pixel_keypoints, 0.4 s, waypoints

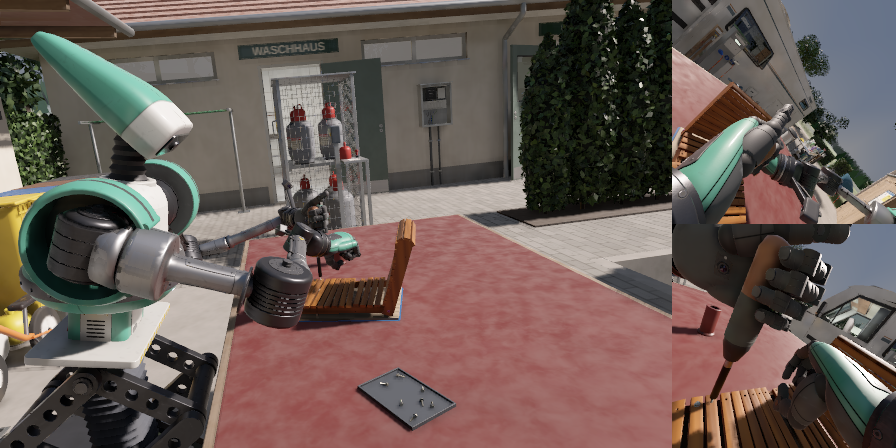R 26 106 1248, 29 72 63, 64 -64 43, 0, tips 18 36 106, 18 58 108, 7 43 74, -10 40 66, -22 39 60. L -71 -17 1201, -14 16 -98, -98 14 16, 0, tips 67 -95 79, 22 -48 81, 5 -45 80, -11 -39 77, -29 -45 77. Base. Camera 481, -9 -97 -22

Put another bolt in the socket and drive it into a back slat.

R495510500t500500500i500500500m500500500r500500499l500500500 L480480500467490500478488499t498499500i500500497m500501497r500500496l500500499 B500500500
